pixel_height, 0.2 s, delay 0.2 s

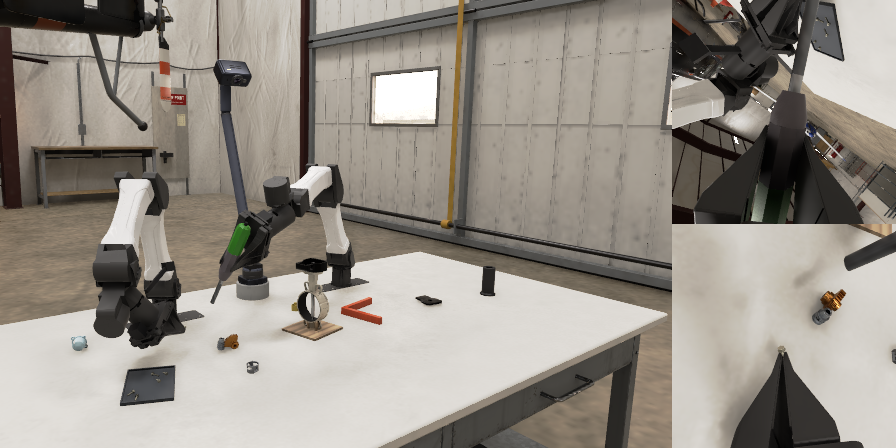R -344 453 1194, 48 78 40, 87 -37 -33, 1. L -235 303 1206, -56 32 -77, 80 47 -38, 30. Camera 511, 0 17 99, 100 -2 0

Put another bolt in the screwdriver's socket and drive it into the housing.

R186324059518525501499 L228263207500500500490
